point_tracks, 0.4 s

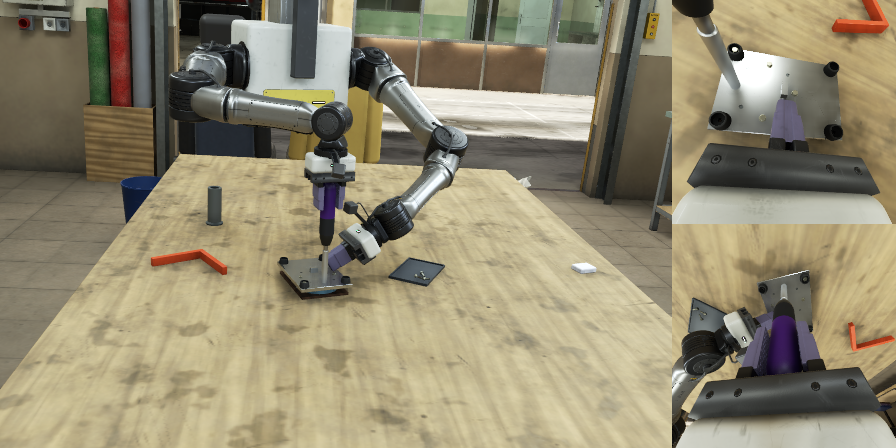R -17 -46 1506, -5 95 31, -94 6 -34, 32. L -8 86 1629, -82 55 -14, -35 -31 88, 0. Base. Camera 633, 6 -95 -31
0: (330.1, 145.4, 1.468)
1: (338.6, 200.5, 1.514)
2: (315.6, 201.8, 1.497)
10: (374.2, 231.6, 1.646)
11: (329.8, 258.8, 1.638)
12: (332.9, 261.9, 1.621)
base: (0.000, 0.000, 0.000)

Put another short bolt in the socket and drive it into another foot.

0: (330.3, 141.5, 1.466)
1: (331.8, 197.2, 1.507)
2: (322.9, 197.7, 1.500)
10: (374.0, 232.4, 1.648)
11: (329.6, 259.5, 1.642)
12: (333.1, 263.2, 1.621)
